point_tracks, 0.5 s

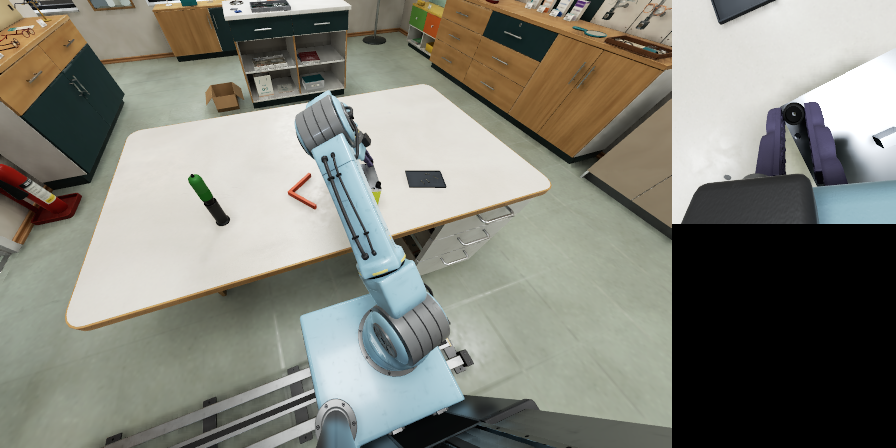R 125 -237 831, 62 55 56, -17 79 -59, 16. Base. Camera 1407, 0 -58 -81
0: (350.0, 134.0, 0.763)
1: (369.2, 155.9, 0.841)
2: (368.4, 162.1, 0.820)
base: (0.000, 0.000, 0.000)

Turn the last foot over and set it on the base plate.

0: (350.0, 134.1, 0.763)
1: (369.3, 154.7, 0.846)
2: (368.3, 163.4, 0.816)
